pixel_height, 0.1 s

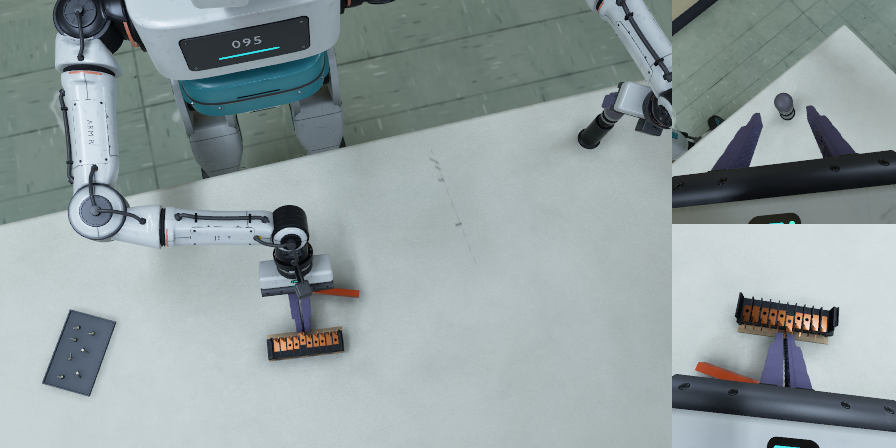R -56 1253 166, 6 86 -50, -99 0 -12, 4. L 544 1063 534, 14 89 43, 95 0 -31, 70. Base. Camera 1278, 1 96 28, 100 -1 0

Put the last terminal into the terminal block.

R301320029502500500503 B500500500
